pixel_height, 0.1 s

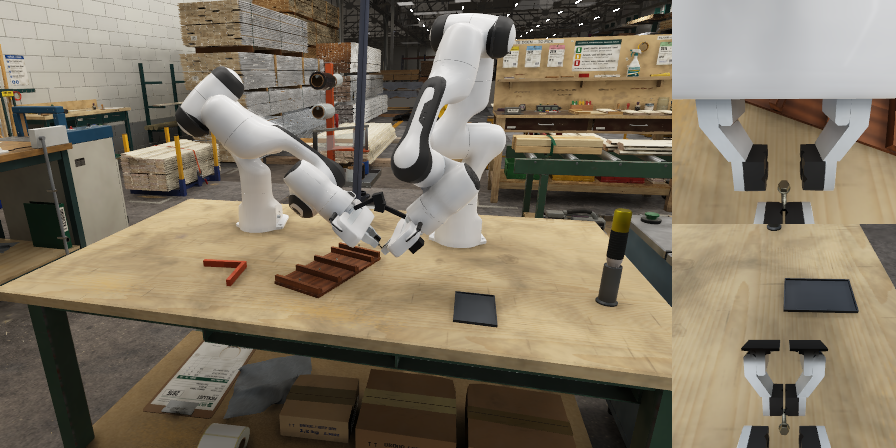R 93 408 1103, 74 64 -19, -25 0 -97, 18. L 125 428 1095, -68 71 18, 26 0 97, 2. Camera 538, -1 31 95, 100 2 0

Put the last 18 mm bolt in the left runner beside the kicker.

R376241126500500500500 L386247111500500500498
